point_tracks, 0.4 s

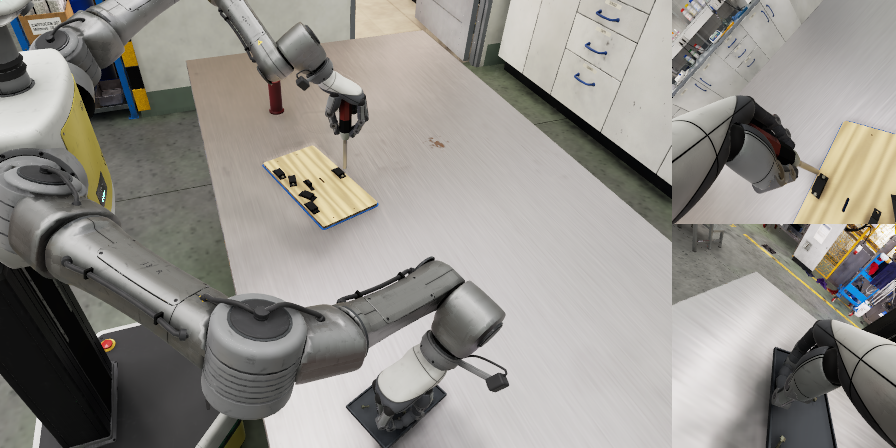R 107 327 812, 2 76 65, -93 25 -27, 0, tips 19 45 122, 20 56 123, 7 48 70, -11 46 62. L 24 -231 1208, -3 71 70, -100 1 -5, 20, tips 15 -30 134, 27 -66 135, 7 -66 135, -11 -47 60. Base. Camera 794, 0 -74 -67
0: (405.2, 381.8, 0.734)
1: (405.2, 419.7, 0.815)
2: (394.4, 424.1, 0.809)
3: (0.019, 0.045, 0.122)
4: (0.020, 0.056, 0.123)
5: (0.007, 0.048, 0.070)
6: (-0.011, 0.046, 0.062)
10: (347.4, 84.0, 1.124)
11: (336.8, 128.6, 1.207)
12: (353.0, 128.7, 1.209)
13: (0.015, -0.030, 0.134)
14: (0.027, -0.066, 0.135)
15: (0.007, -0.066, 0.135)
16: (-0.011, -0.047, 0.060)
base: (0.000, 0.000, 0.000)

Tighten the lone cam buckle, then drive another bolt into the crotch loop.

0: (406.9, 369.1, 0.729)
1: (406.7, 408.7, 0.809)
2: (395.5, 412.5, 0.805)
3: (0.017, 0.048, 0.121)
4: (0.020, 0.052, 0.121)
10: (347.5, 83.8, 1.123)
11: (340.0, 128.5, 1.206)
12: (350.1, 128.5, 1.208)
13: (0.007, -0.060, 0.123)
14: (0.024, -0.052, 0.129)
15: (0.007, -0.054, 0.130)
